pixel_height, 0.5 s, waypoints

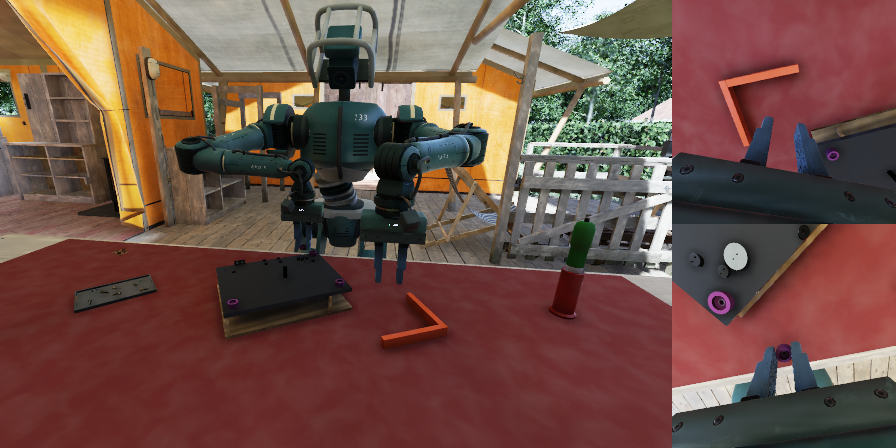R -87 317 818, 0 100 0, -99 0 12, 18. L 103 262 521, 0 100 0, -99 0 12, 27. Base. Camera 370, 1 30 95, 100 -2 0

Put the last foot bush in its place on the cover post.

R302243053500500500494 L388275108 B490549501
